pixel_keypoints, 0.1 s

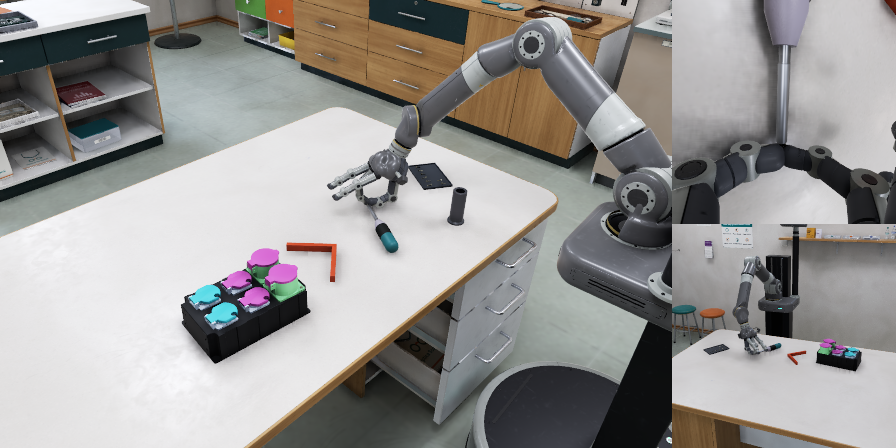R 90 -60 1655, -47 79 40, -85 -27 -45, 0, tips 0 -11 158, 30 113 166, 0 6 160, -30 113 166. Base. Camera 915, 1 -82 -57

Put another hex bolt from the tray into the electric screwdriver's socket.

R550417499532470499527467499t500502499i500499500m500498500r500499500
